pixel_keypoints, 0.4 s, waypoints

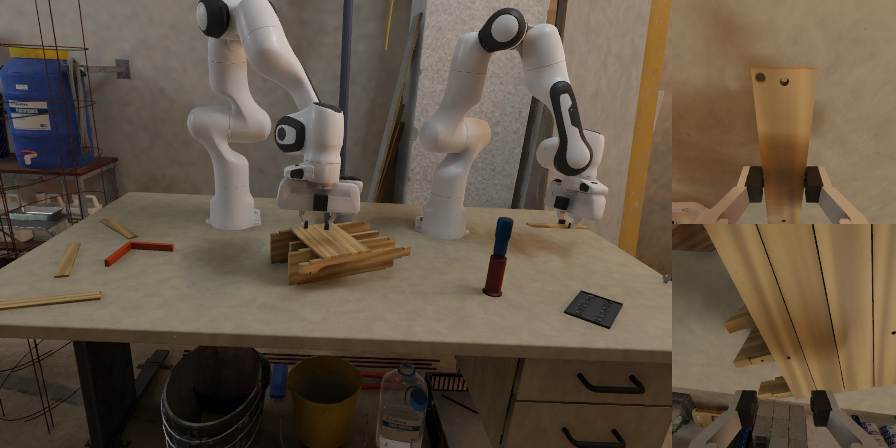R -48 0 1071, -10 97 24, 99 7 15, 42. L 726 -3 1370, -12 96 26, 27 28 -92, 30. Camera 515, 5 -94 -33

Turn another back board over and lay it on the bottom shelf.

R494413499468477504493490476 L738417451726478452722475433
